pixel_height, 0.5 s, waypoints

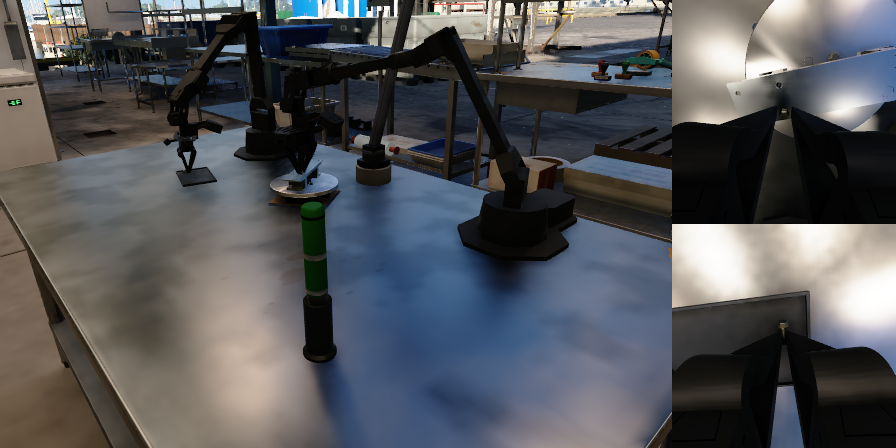R -457 423 1420, 0 100 0, -36 0 93, 3. L -91 344 1131, 2 100 0, 52 -1 85, 13. Camera 438, -1 40 92, 100 3 0

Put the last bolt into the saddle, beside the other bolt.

R186164029499499502497 L300162109500503499500
